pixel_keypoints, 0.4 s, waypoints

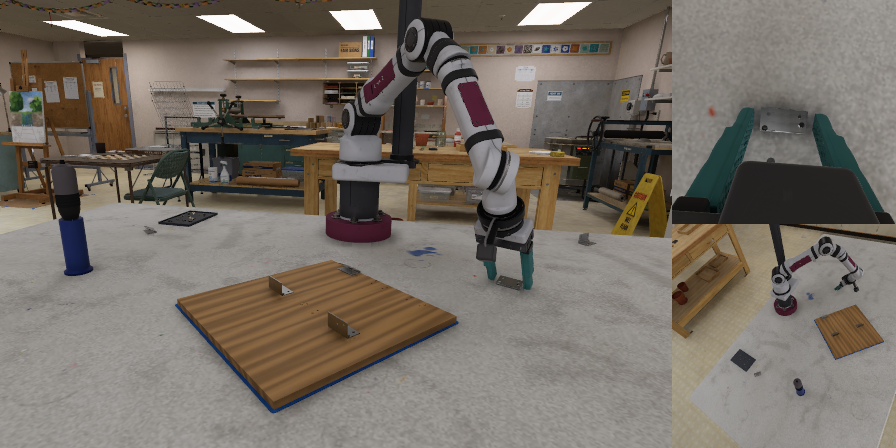R 313 96 737, 34 71 61, 75 18 -63, 52. Camera 295, 2 -97 -26

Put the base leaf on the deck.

R665511501652572501692588501
